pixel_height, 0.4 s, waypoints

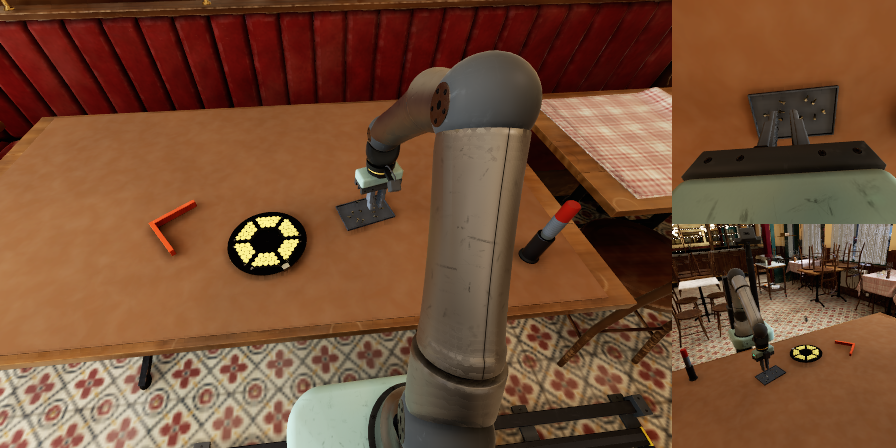R 107 601 573, 0 100 0, -94 0 -34, 16. Base. Camera 651, 0 77 64, 100 0 0

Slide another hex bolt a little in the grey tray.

R375204051500518500500 B500500500
